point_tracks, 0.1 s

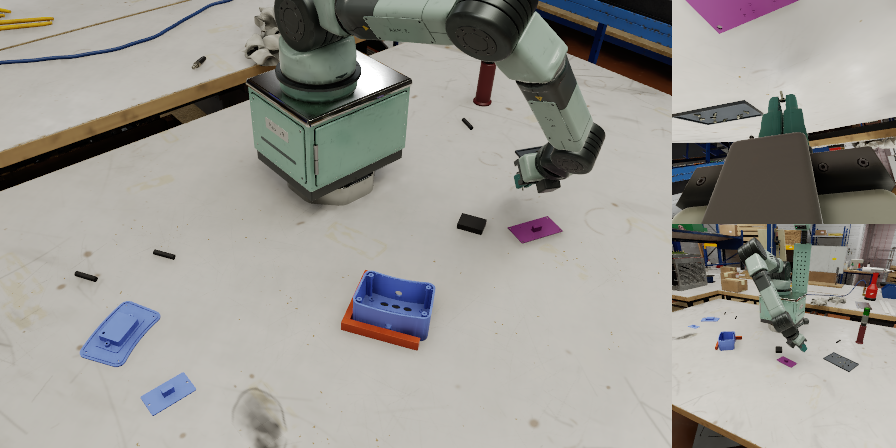R 384 -90 1282, -12 19 97, -98 13 -15, 6. Camera 816, 0 -76 -65
0: (549.1, 162.8, 1.165)
1: (528.2, 178.5, 1.284)
2: (516.3, 180.1, 1.280)

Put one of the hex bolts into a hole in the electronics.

0: (547.9, 182.8, 1.137)
1: (526.2, 187.6, 1.258)
2: (515.0, 188.8, 1.255)
